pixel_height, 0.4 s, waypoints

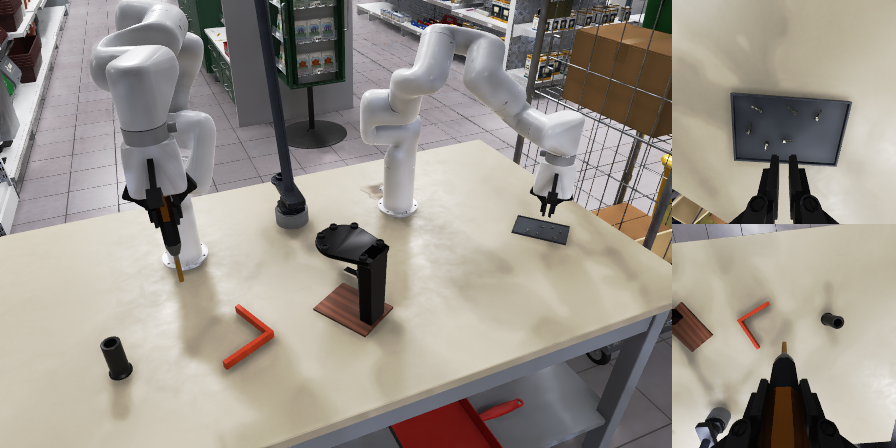R -334 504 811, 0 100 0, -96 0 -27, 30. L 587 786 1244, 0 100 0, -92 0 39, 10. Camera 856, -1 55 83, 100 3 0

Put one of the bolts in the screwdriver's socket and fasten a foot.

R210188378501502500490 L549211061500415500501
